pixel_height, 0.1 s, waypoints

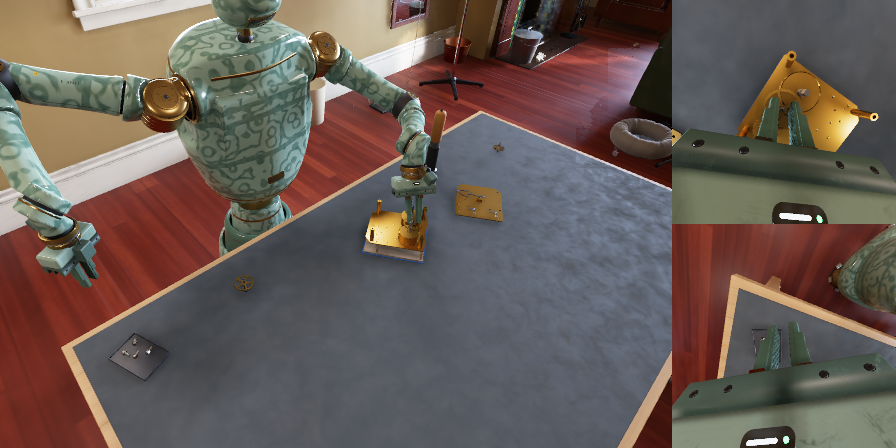R -545 711 600, 0 100 0, 23 0 97, 14. L 217 773 864, 8 92 -38, -99 3 -15, 14. Base. Camera 866, 0 68 74, 100 0 0

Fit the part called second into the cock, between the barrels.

R088277155499500501500 L413218093524502505500 B500500500
